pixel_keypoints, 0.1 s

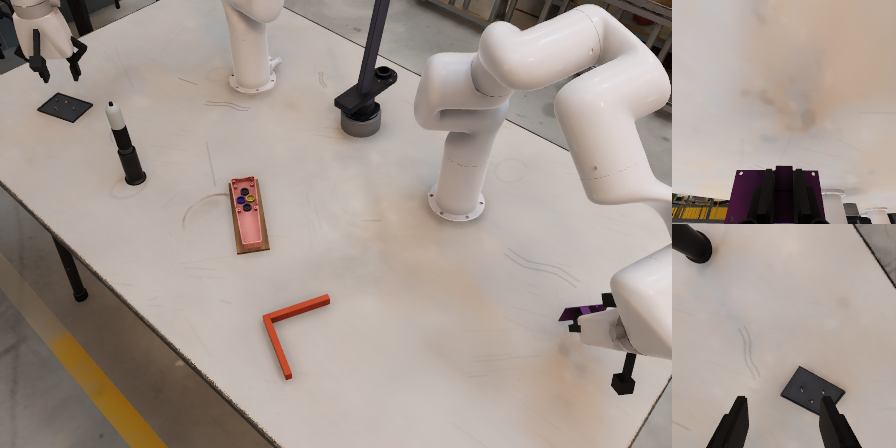R -621 -344 1379, 0 65 76, -99 8 -7, 58. L 445 175 1076, -10 10 99, -99 9 -10, 15. Camera 1001, 1 -65 -76

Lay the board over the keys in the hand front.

R203200523245261530197278513 L761632490718639489734637489
